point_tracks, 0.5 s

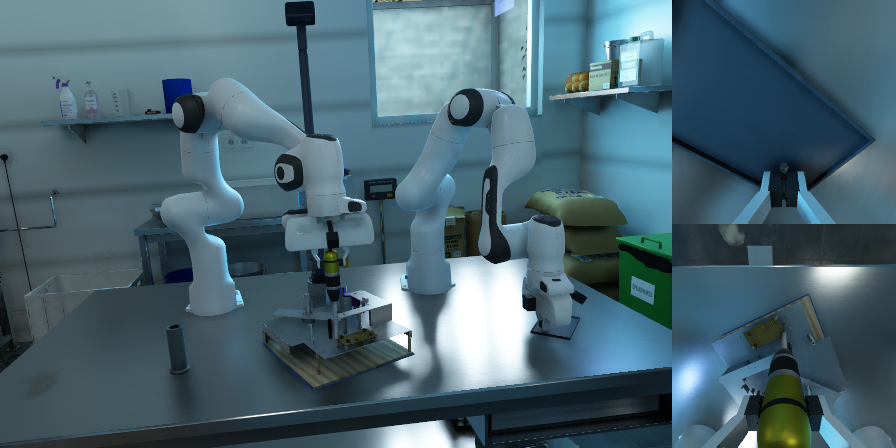R -11 85 1125, 8 99 15, -99 9 -8, 35. L 548 263 1300, 6 98 20, 6 20 -98, 3. Camera 572, -6 -98 -20
0: (326.1, 208.2, 1.107)
1: (342.2, 259.2, 1.127)
2: (318.4, 261.5, 1.123)
10: (544.0, 279.3, 1.276)
11: (544.8, 324.5, 1.289)
12: (540.7, 321.1, 1.311)

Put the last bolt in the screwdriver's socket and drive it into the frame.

0: (325.1, 191.0, 1.101)
1: (339.0, 242.9, 1.120)
2: (319.5, 244.7, 1.116)
10: (534.3, 265.1, 1.270)
11: (529.9, 310.8, 1.283)
12: (522.7, 307.1, 1.305)
